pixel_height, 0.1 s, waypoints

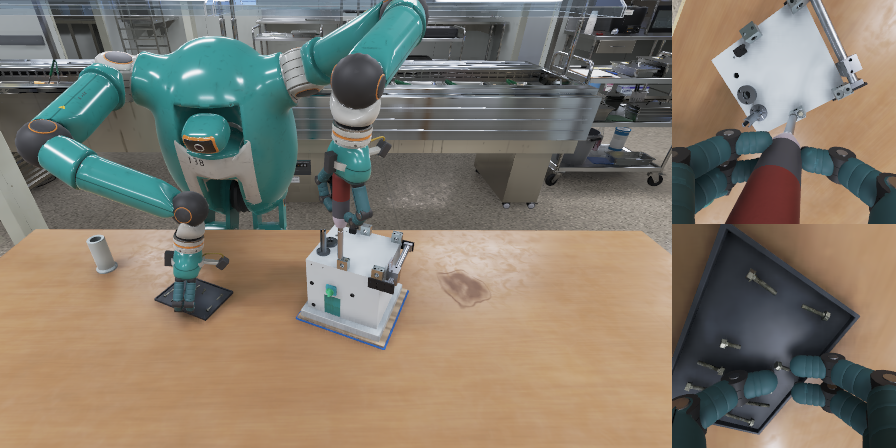R -333 602 609, -18 97 -14, 18 -11 -98, 9, tips 0 -14 130, 12 13 130, -12 13 130. L 12 340 562, -8 99 12, 54 14 -83, 21, tips 0 19 128, 12 -17 130, -12 -21 129. Base. Camera 607, 0 54 84, 100 0 0

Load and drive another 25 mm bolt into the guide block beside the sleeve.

R186304003500501500500t500500499i500500500m500500500 L341217262501499501485t500490496i500513491m500509496 B500500500
